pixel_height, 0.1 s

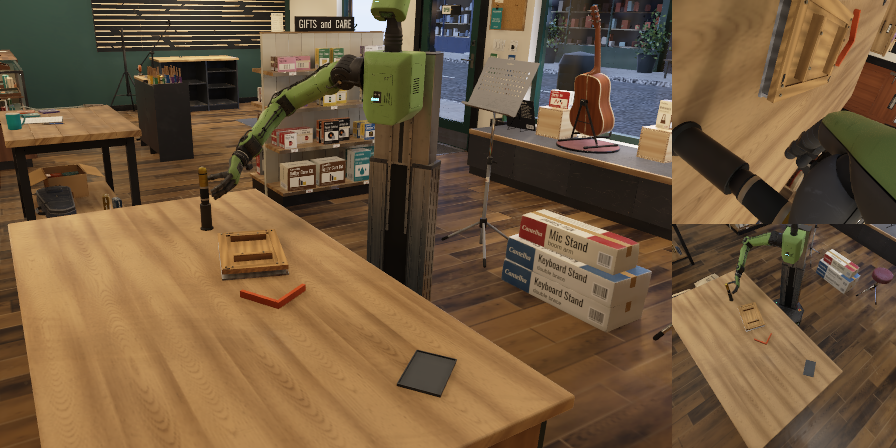R -438 598 2012, -88 38 -29, 41 30 -86, 96, tips 15 -12 123, 21 106 124, 4 106 125, -13 107 122. Base. Camera 750, 0 34 94, 100 -1 0

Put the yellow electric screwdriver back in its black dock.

R215185155506501497500t501500501i500499500m500500500r500500500 B500500500
